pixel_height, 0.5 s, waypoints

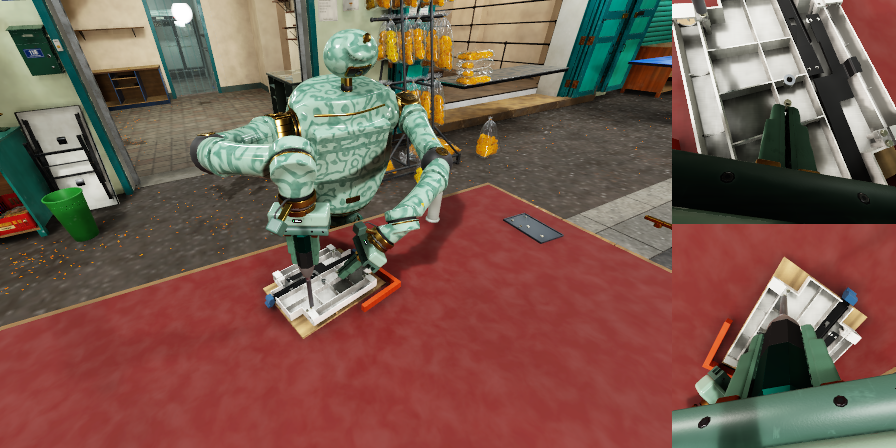R -83 405 489, 0 100 0, -100 0 10, 33. L -8 554 600, -72 68 -12, -16 0 99, 2. Base. Camera 598, -3 55 83, 100 5 0

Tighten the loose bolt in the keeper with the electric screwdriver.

R304261182500500500467 L342274037500500499498 B500500500
